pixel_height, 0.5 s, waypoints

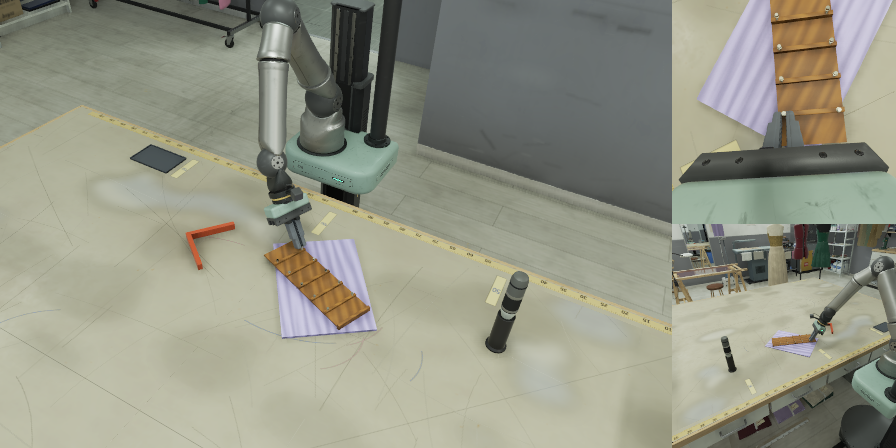R -45 994 1094, 33 87 -37, -77 2 -64, 6. Base. Camera 1030, 3 65 76, 100 -5 0

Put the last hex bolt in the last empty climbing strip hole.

R298242034500500500494
